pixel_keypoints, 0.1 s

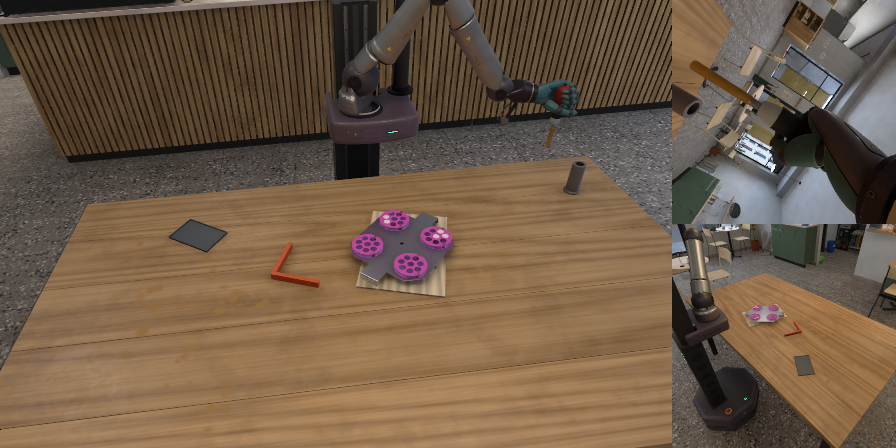R 704 -329 1344, 71 52 -47, 70 -44 57, 0, tips 36 62 103, 20 35 72, 6 34 71, -9 31 66, -22 31 61. Base. Camera 877, -4 -78 -62

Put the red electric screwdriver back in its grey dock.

R705305497742331497744327497t499502499i501512485m500510488r500510486l501510489
